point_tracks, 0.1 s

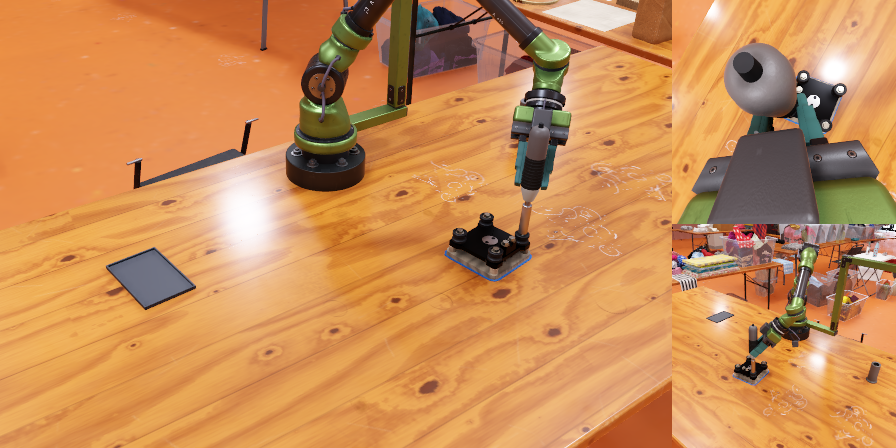R 337 -76 1343, -19 98 -11, -96 -16 22, 33. Camera 815, 1 -84 -54
0: (541.7, 112.2, 1.356)
1: (546.5, 181.4, 1.337)
2: (515.0, 176.8, 1.349)

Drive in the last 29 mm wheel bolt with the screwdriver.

0: (541.2, 113.7, 1.357)
1: (536.3, 181.4, 1.342)
2: (524.5, 179.7, 1.346)
